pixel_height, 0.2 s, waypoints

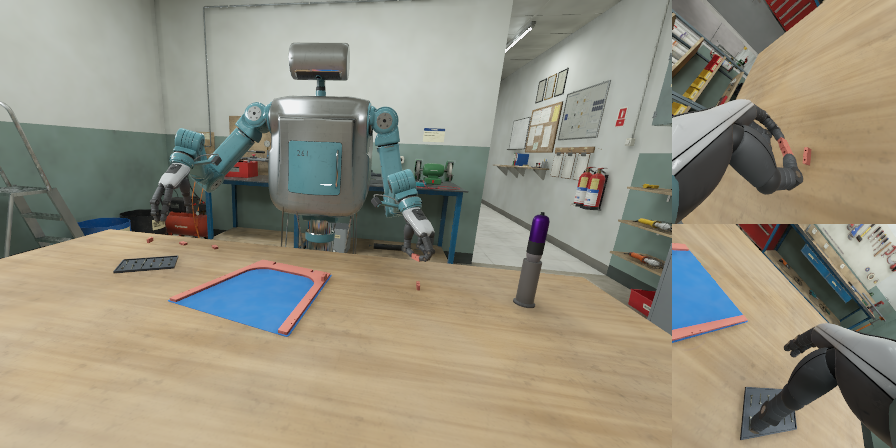R -442 192 842, 0 100 0, -18 0 -98, 96, tips 15 -12 123, 21 106 124, 4 106 125. L 229 277 768, 1 100 -2, -46 3 89, 13, tips 18 -27 107, 18 -66 108, 6 -45 63. Base. Camera 353, 1 24 97, 100 -4 0

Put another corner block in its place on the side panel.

R175211161 L400264067499515500487t500495499i501506498m500500500
